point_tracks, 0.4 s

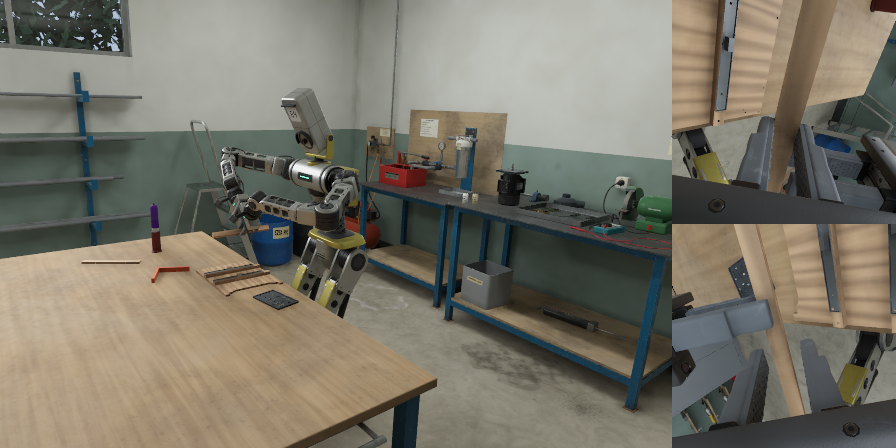R -362 6 1950, 39 84 -37, -43 52 74, 28. L -378 24 1911, -43 52 74, -39 -84 37, 18. Base. Camera 708, 3 -97 -25
0: (237.4, 200.4, 1.995)
1: (248.4, 221.5, 1.933)
2: (244.9, 227.6, 1.968)
10: (249.9, 212.9, 1.823)
11: (239.6, 225.1, 1.918)
12: (242.6, 233.1, 1.904)
base: (0.000, 0.000, 0.000)

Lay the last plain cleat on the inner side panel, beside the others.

0: (232.6, 192.9, 2.035)
1: (242.0, 216.0, 1.985)
2: (238.3, 220.7, 2.022)
10: (247.1, 213.6, 1.838)
11: (238.1, 228.5, 1.930)
12: (240.6, 234.6, 1.917)
